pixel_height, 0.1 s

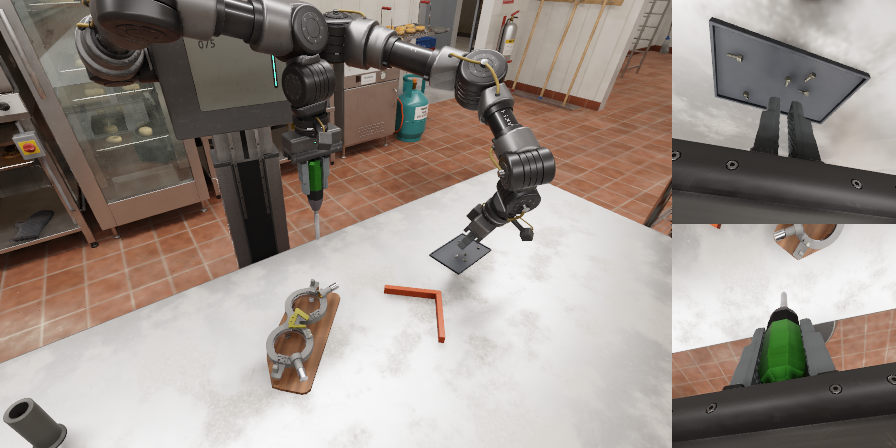R -51 377 653, 0 100 0, -85 0 -53, 33. L 330 598 724, -29 91 29, -71 0 -70, 10. Base. Camera 642, -1 59 81, 100 2 0

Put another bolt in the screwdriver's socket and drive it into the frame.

R314184267500500500468 L463242043 B500500500
